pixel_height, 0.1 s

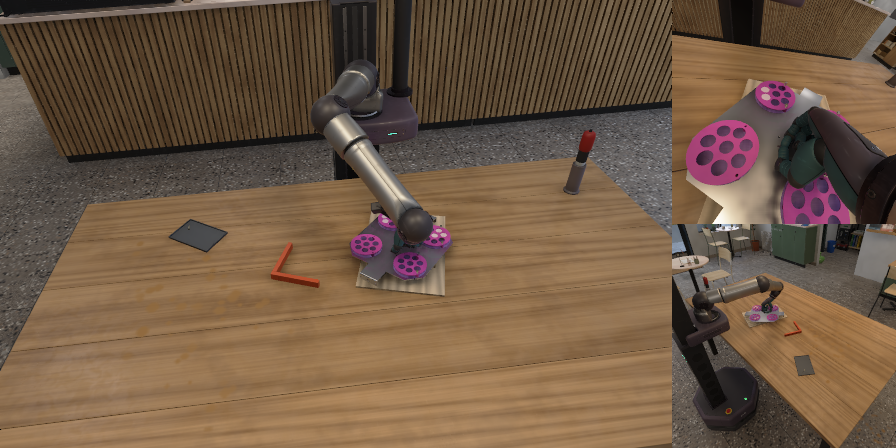R 127 855 954, -31 94 15, 47 1 88, 0, tips 18 39 106, 19 51 108, 6 43 72, -10 41 64, -21 40 57. Base. Camera 877, -3 62 78, 100 4 0

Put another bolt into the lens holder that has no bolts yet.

Rt500497500i500503500m500500500r500500500l500500500
